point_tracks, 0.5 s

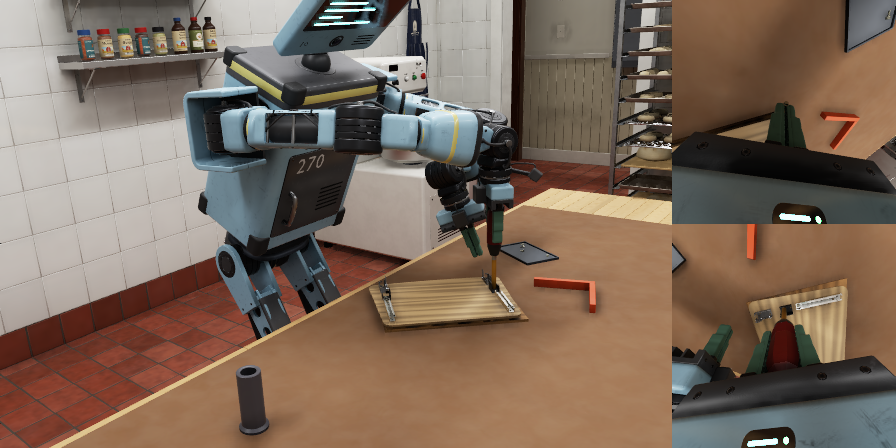R 350 23 1403, 6 95 29, 5 29 -96, 30. L 342 66 1548, 40 91 14, 87 -33 -36, 2. Base. Camera 1352, -6 -96 -29
0: (494.1, 180.5, 1.368)
1: (490.3, 230.0, 1.427)
2: (497.0, 237.0, 1.379)
10: (457.1, 205.1, 1.532)
11: (479.9, 248.5, 1.544)
12: (471.3, 251.4, 1.552)
base: (0.000, 0.000, 0.000)

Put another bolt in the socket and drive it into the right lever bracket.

0: (494.0, 181.9, 1.369)
1: (492.6, 233.3, 1.414)
2: (495.3, 236.2, 1.394)
10: (428.0, 212.1, 1.492)
11: (454.9, 255.8, 1.492)
12: (451.2, 256.0, 1.511)
